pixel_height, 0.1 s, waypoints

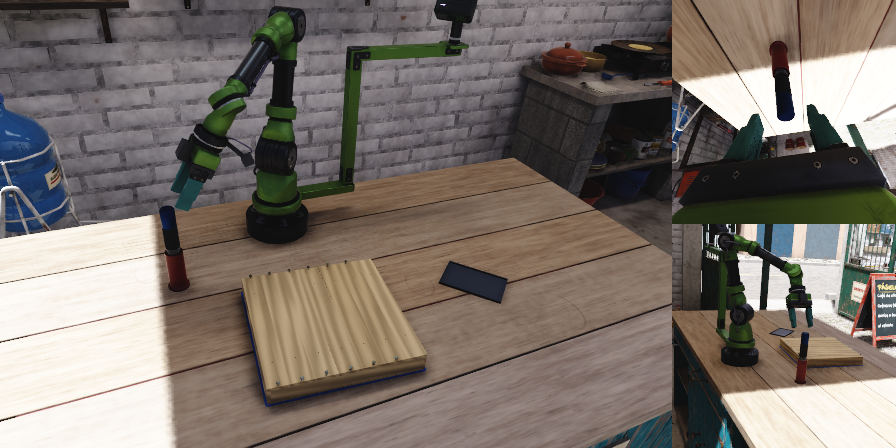R -297 517 879, -46 87 -19, 38 0 -93, 62. Camera 751, 3 55 84, 100 -5 0

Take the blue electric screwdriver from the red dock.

R178198226501499499499
